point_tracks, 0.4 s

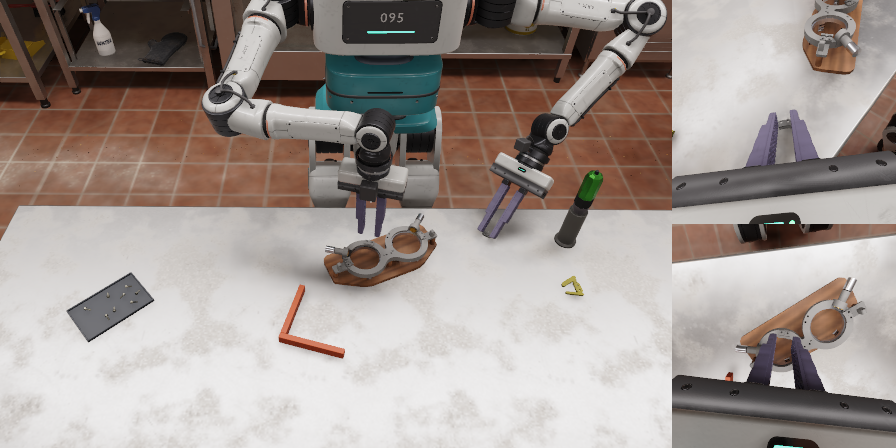R 72 8 1193, 0 68 74, 96 19 -18, 24. L 349 14 1288, -47 86 17, -74 -50 45, 20. Base. Camera 984, 0 -67 -74
0: (371.2, 185.6, 1.105)
1: (358.6, 224.8, 1.197)
2: (379.1, 228.8, 1.189)
10: (515.6, 182.9, 1.268)
11: (480.2, 224.5, 1.298)
12: (495.5, 233.4, 1.279)
base: (0.000, 0.000, 0.000)

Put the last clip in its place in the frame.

0: (360.5, 184.3, 1.094)
1: (354.4, 223.1, 1.189)
2: (374.8, 226.3, 1.178)
10: (516.4, 180.5, 1.260)
11: (480.8, 222.3, 1.289)
12: (495.0, 230.8, 1.273)
